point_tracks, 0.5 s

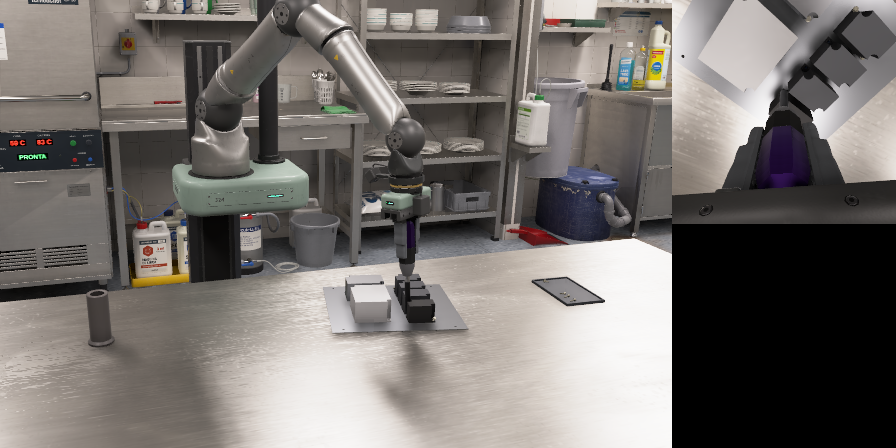R 143 51 1377, 4 97 24, 63 -22 74, 31. Base. Camera 595, 2 -96 -29
0: (405.3, 189.9, 1.348)
1: (399.3, 251.8, 1.358)
2: (413.3, 245.6, 1.396)
base: (0.000, 0.000, 0.000)

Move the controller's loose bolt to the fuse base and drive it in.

0: (406.4, 192.3, 1.348)
1: (401.2, 253.5, 1.362)
2: (412.4, 248.5, 1.393)
